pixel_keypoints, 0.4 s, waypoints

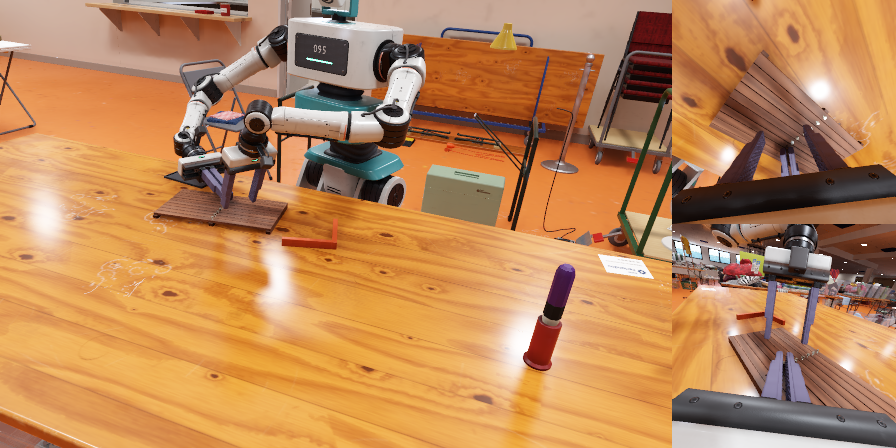R -298 -79 1321, 60 62 -51, -76 24 -60, 6. L -253 -64 1269, -31 69 66, -76 24 -60, 71. Base. Camera 570, 7 -89 -44

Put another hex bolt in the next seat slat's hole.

R370419501394455499387457502 L411409500387467500418457500 B500500500
